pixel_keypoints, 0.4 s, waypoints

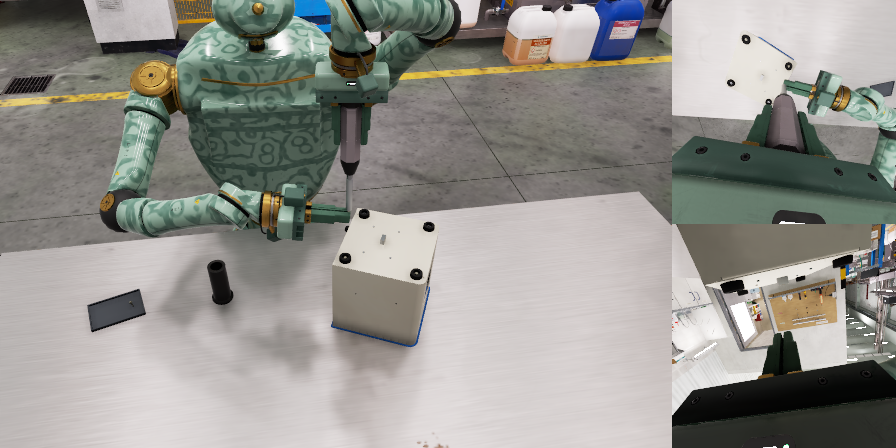R 15 -17 983, 100 8 5, 1 -66 75, 2. L 24 -147 866, 0 75 67, -100 -1 1, 34. Base. Camera 1667, 0 -75 -66

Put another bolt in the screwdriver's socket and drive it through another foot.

R443472495507484497507476493 L515265499501366499526367499
